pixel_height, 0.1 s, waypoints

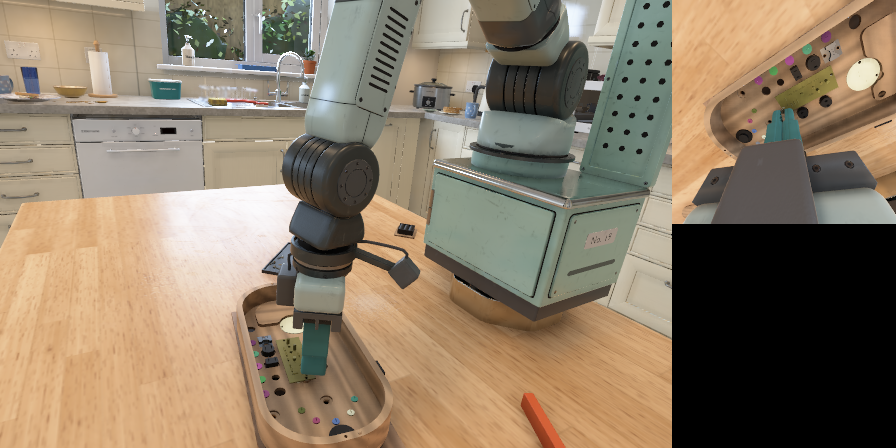R -4 317 393, -2 100 0, 1 0 100, 5. Camera 370, 2 35 94, 100 -7 0

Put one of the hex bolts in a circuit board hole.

R313362049500500500501
